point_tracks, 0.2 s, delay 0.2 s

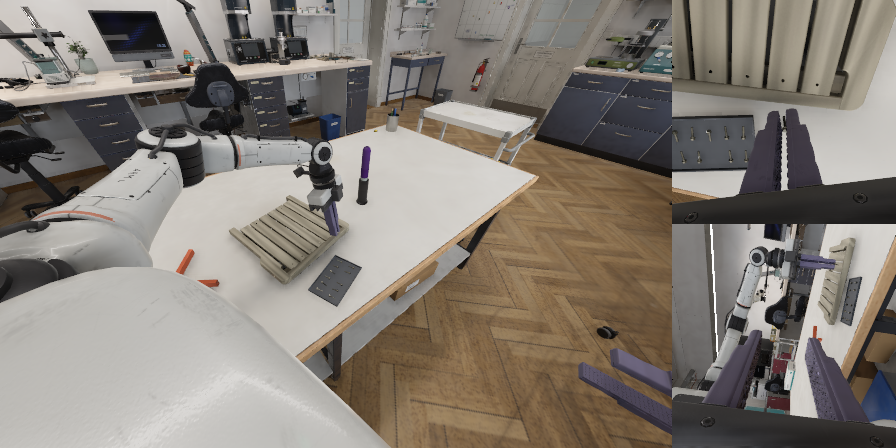R 364 195 300, -78 -42 46, 0 74 67, 46. L -5 20 717, 16 78 60, 40 -61 68, 6. Base. Head 38 42. Camera 1326, 0 -74 -67
0: (754.2, 447.3, 0.245)
1: (628.3, 360.8, 0.278)
2: (588.0, 375.7, 0.322)
10: (326.5, 197.4, 0.645)
11: (335.1, 226.7, 0.726)
12: (331.8, 231.9, 0.708)
base: (0.000, 0.000, 0.000)
head: (0.670, 0.736)

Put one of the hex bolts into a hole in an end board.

0: (753.8, 447.2, 0.245)
1: (628.1, 360.8, 0.278)
2: (587.9, 375.7, 0.322)
10: (311.6, 188.2, 0.699)
11: (331.6, 216.0, 0.759)
12: (328.3, 220.6, 0.742)
base: (0.000, 0.000, 0.001)
head: (0.673, 0.736)
